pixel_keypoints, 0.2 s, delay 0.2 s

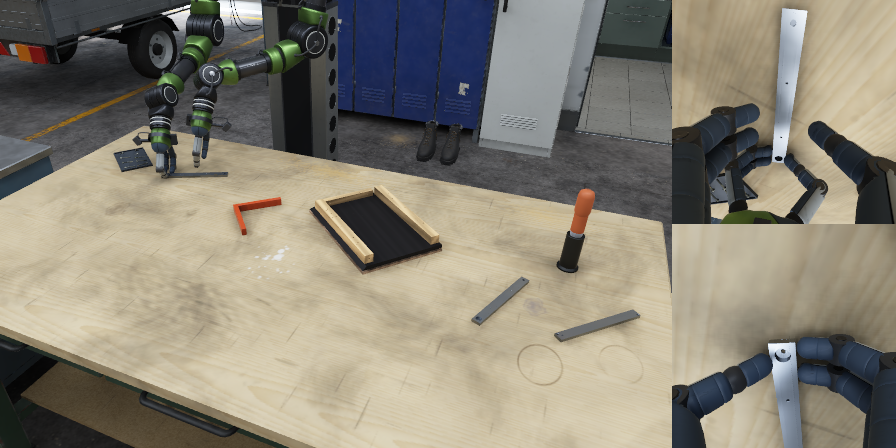R -516 -146 1676, 1 89 46, -3 -46 89, 18, tips 0 -17 130, 12 18 131, -12 17 131. L -412 -199 1646, -20 82 54, 3 56 -83, 41, tips 0 30 145, 12 -29 147, -12 -29 147. Base. Camera 764, 0 -85 -53

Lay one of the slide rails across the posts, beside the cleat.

R325371500331429505332426495t500506498i500495499m500495499 L366345500361408498364392502t500500500i500500500m500500500 B500500500
